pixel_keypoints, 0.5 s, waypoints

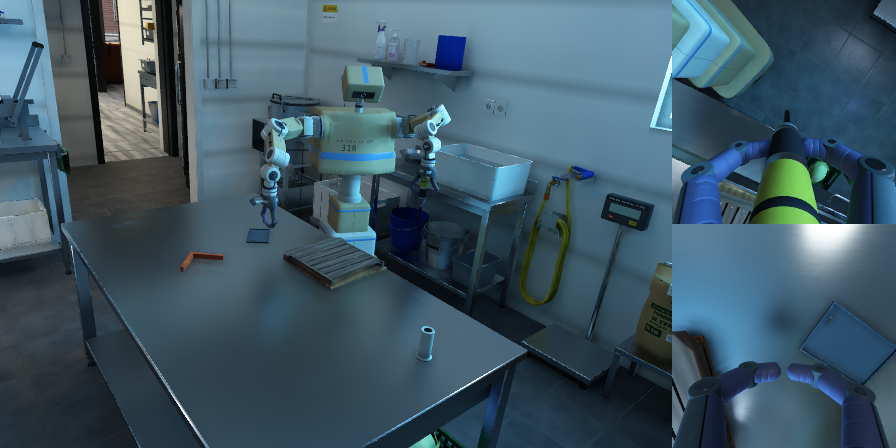R -284 14 2090, -7 93 37, -56 -35 75, 5, tips 0 -11 130, 0 11 131. L 388 -125 2239, -10 91 40, 92 23 -31, 24, tips 0 22 130, 0 -19 130. Base. Camera 894, 7 -93 -37

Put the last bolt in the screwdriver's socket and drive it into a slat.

R430465508430506508429505504t500500500i500500500 L586419499583458499578456497t500480488i500529479
